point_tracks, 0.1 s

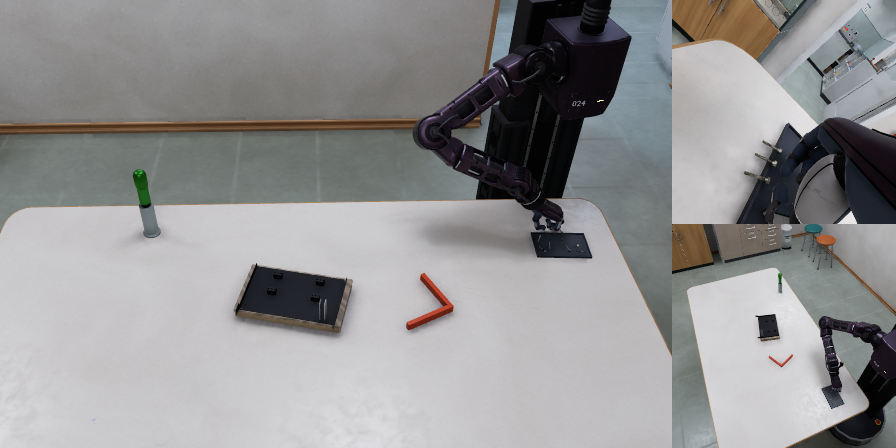R 586 18 1957, 6 80 60, 100 -4 -6, 2, tips 14 29 90, 15 51 92, 5 36 60, -8 34 53, -18 33 48. Base. Camera 1328, 1 -75 -66
0: (551.3, 193.8, 1.885)
1: (542.1, 229.5, 1.958)
2: (550.0, 229.2, 1.957)
3: (0.014, 0.029, 0.090)
4: (0.015, 0.051, 0.092)
5: (0.005, 0.036, 0.060)
6: (-0.008, 0.034, 0.053)
7: (-0.018, 0.033, 0.048)
base: (0.000, 0.000, 0.000)

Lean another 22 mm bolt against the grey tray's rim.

0: (555.6, 202.1, 1.845)
1: (543.6, 233.4, 1.932)
2: (551.6, 233.7, 1.930)
3: (0.015, 0.029, 0.090)
5: (0.005, 0.036, 0.062)
6: (-0.008, 0.034, 0.055)
7: (-0.018, 0.032, 0.050)
